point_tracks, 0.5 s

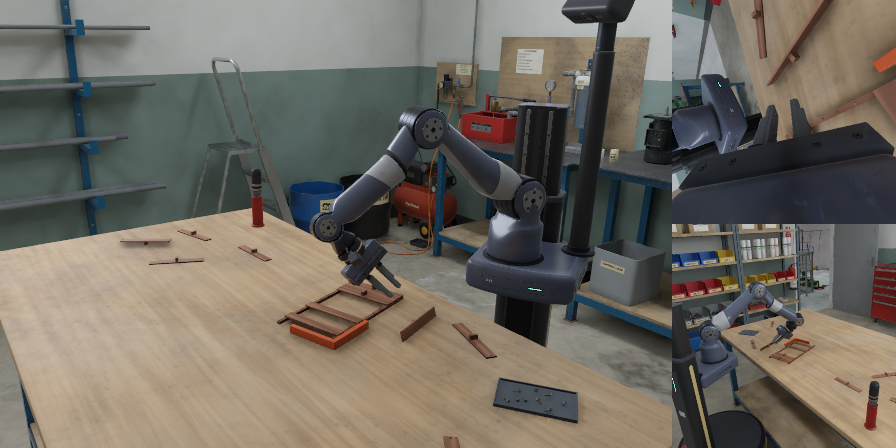R 137 157 1463, 72 67 17, -64 74 -21, 21. Base. Camera 660, 0 -95 -30
0: (355.7, 254.8, 1.443)
1: (396.1, 281.0, 1.467)
2: (385.8, 293.7, 1.458)
base: (0.000, 0.000, 0.000)

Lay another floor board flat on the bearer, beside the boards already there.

0: (370.0, 260.6, 1.446)
1: (409.4, 292.7, 1.438)
2: (400.7, 300.8, 1.410)
